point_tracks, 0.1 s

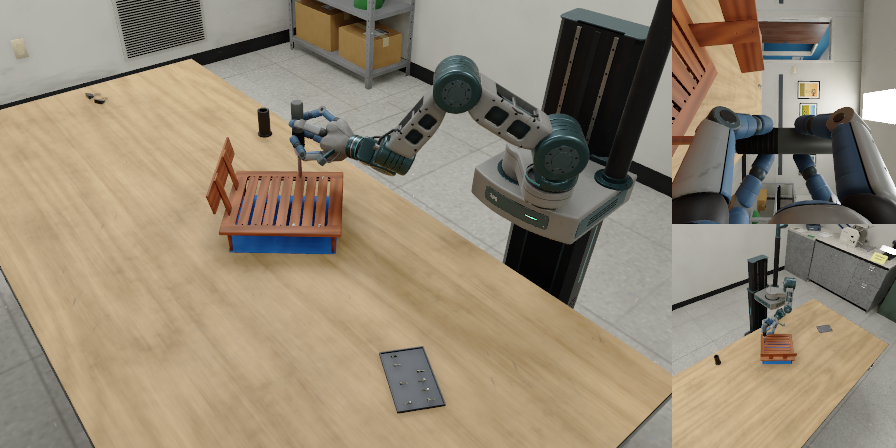R -92 -247 1570, -83 -34 45, 39 -92 3, 42, tips 0 -31 156, 31 0 157, 0 30 157, -30 0 156. Base. Camera 1746, 0 -79 -61
0: (337.8, 140.7, 1.517)
1: (294.6, 138.7, 1.570)
2: (304.0, 116.9, 1.571)
3: (0.000, -0.031, 0.156)
4: (0.031, 0.000, 0.157)
5: (0.000, 0.030, 0.157)
6: (-0.030, 0.000, 0.156)
base: (0.000, 0.000, 0.000)

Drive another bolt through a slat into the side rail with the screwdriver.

0: (338.0, 142.4, 1.519)
1: (296.1, 137.9, 1.573)
2: (303.2, 121.5, 1.575)
3: (0.001, -0.013, 0.149)
4: (-0.011, 0.009, 0.131)
5: (0.010, -0.012, 0.129)
6: (-0.001, 0.011, 0.141)
